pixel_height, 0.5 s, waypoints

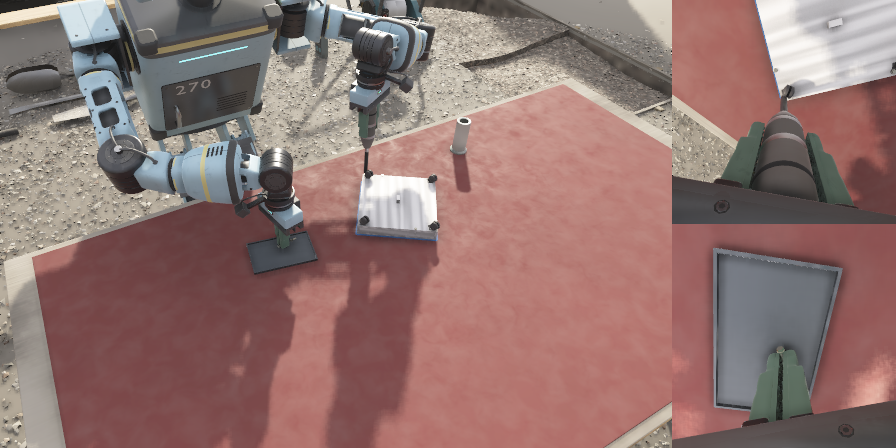R -118 888 856, 0 100 0, -63 0 78, 2. L 83 734 1093, 0 100 -1, -54 0 -84, 36. Base. Camera 909, 0 70 72, 100 -1 0

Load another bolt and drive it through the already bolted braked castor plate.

R287220073499460483498 L367127177500500500464 B500500500
